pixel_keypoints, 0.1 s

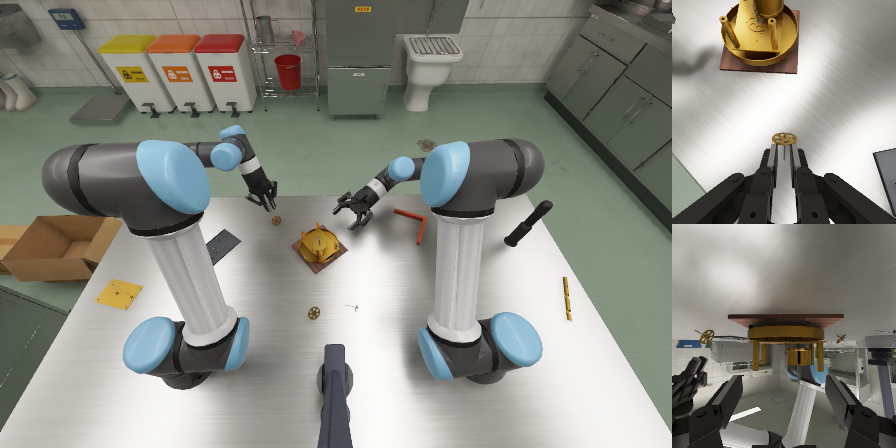R 27 -17 974, -74 67 -7, 62 63 -47, 85. L -254 -73 1002, 30 79 52, -73 55 -41, 14. Camera 856, 0 -60 -80

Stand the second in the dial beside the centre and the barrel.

L418430500
